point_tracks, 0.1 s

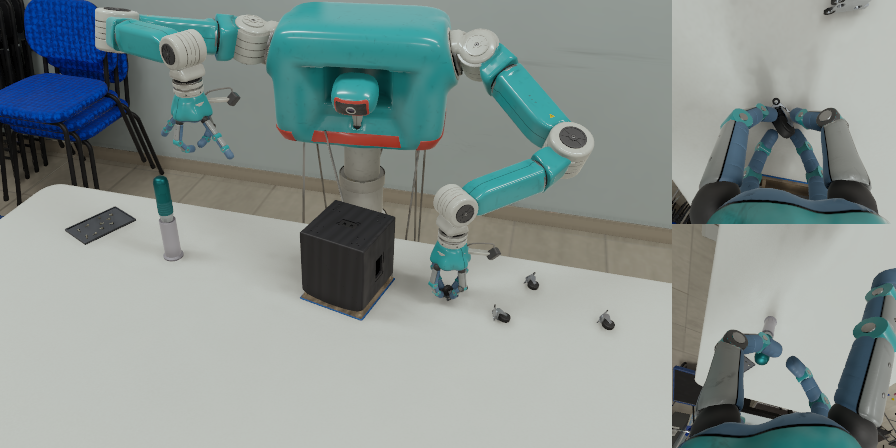R -294 -158 1403, 1 84 54, -58 45 -68, 11, tips 0 -12 111, 97 0 108, 0 13 111, -96 0 108. L 242 142 1441, 1 84 55, 55 45 -70, 24, tips 0 18 123, 19 0 123, 0 -19 123, -18 0 124. Base. Camera 1693, -1 -84 -55
0: (188.5, 94.5, 1.338)
1: (201.1, 145.4, 1.414)
2: (190.5, 150.8, 1.393)
3: (0.000, -0.012, 0.111)
4: (0.097, 0.000, 0.108)
5: (0.000, 0.013, 0.111)
6: (-0.096, 0.000, 0.108)
10: (450.8, 242.9, 1.375)
11: (453.2, 293.5, 1.425)
12: (439.6, 283.1, 1.456)
13: (0.000, 0.018, 0.123)
14: (0.019, 0.000, 0.123)
15: (0.000, -0.019, 0.123)
16: (-0.018, 0.000, 0.124)
base: (0.000, 0.000, 0.000)

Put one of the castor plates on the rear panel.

0: (188.5, 94.5, 1.338)
1: (201.2, 145.4, 1.414)
2: (190.5, 150.9, 1.393)
4: (0.096, 0.000, 0.108)
6: (-0.097, 0.000, 0.109)
10: (450.8, 242.9, 1.375)
11: (451.8, 292.4, 1.428)
12: (441.0, 284.1, 1.453)
13: (0.000, 0.013, 0.123)
14: (0.014, 0.000, 0.123)
15: (0.000, -0.014, 0.123)
16: (-0.013, 0.000, 0.124)
